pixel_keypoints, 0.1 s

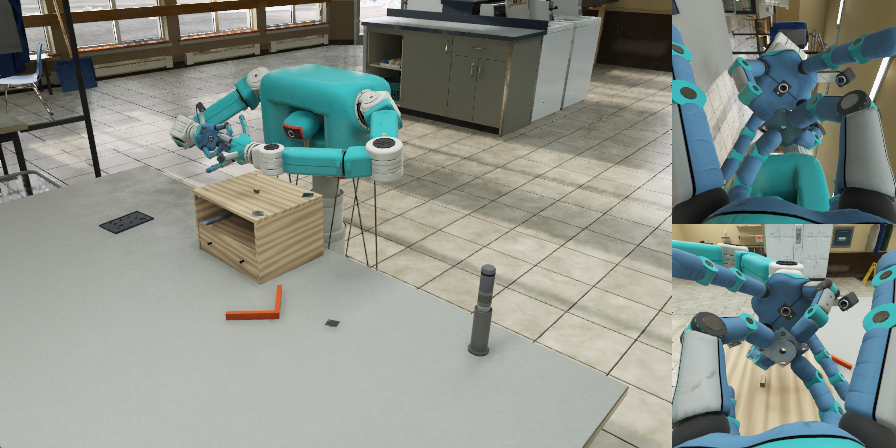R -311 -228 1634, 72 29 -63, -48 87 -15, 24, tips 0 -20 111, 86 0 116, 0 18 111, -84 0 118. L -316 -230 1636, -71 -29 63, -50 -42 -76, 15, tips 0 16 110, 90 0 114, 0 -13 110, -88 0 115. Base. Camera 1588, 0 -90 -43

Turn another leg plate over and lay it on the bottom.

R366367500393372499387385500t500502498i499500500m500495498r500500500 L414391500381370495394386505t500510502i505500495m500487501r492500493 B500500500
